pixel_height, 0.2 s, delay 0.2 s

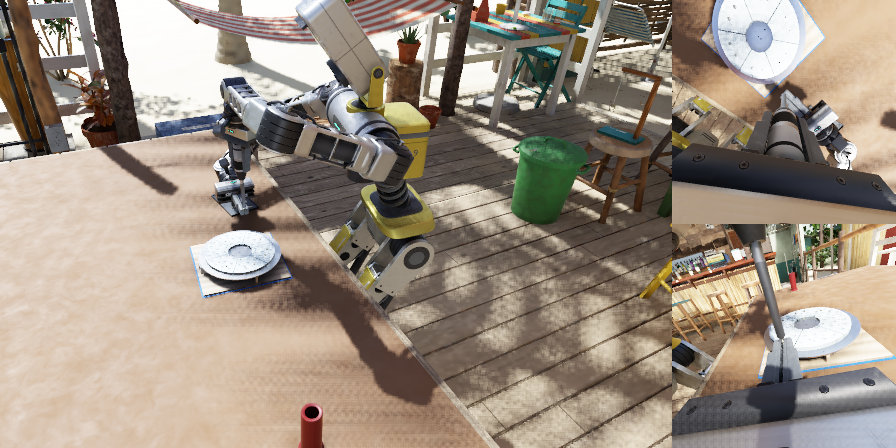R -237 794 1249, 41 13 -91, -91 1 -41, 2. L -235 645 1240, 0 100 0, -81 0 58, 33. Base. Camera 873, 2 55 83, 100 -4 0

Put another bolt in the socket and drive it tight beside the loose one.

R243208081499500500499 L240167220500500500490 B500500500
